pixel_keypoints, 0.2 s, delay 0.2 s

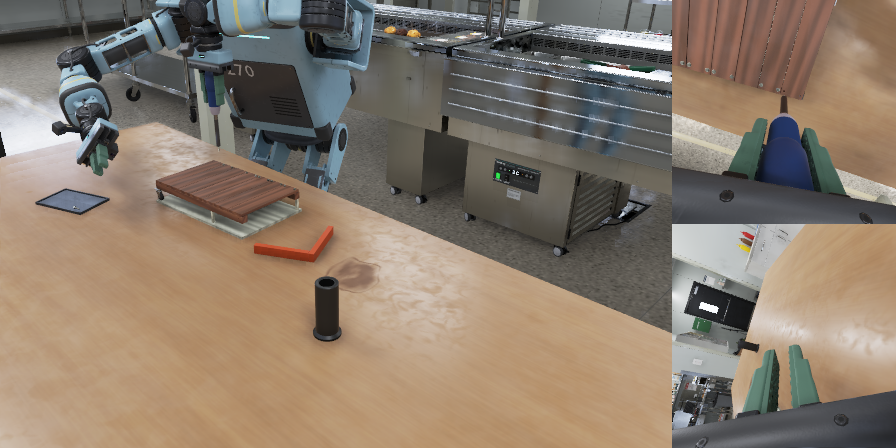R -525 -128 1365, 35 61 -71, -62 72 31, 12. L -301 -308 1509, 1 90 44, -80 -26 55, 34. Base. Camera 619, 0 -90 -44

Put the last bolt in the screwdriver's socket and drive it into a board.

R251370486245427497244439508 L373237500372310497383314502 B500500500
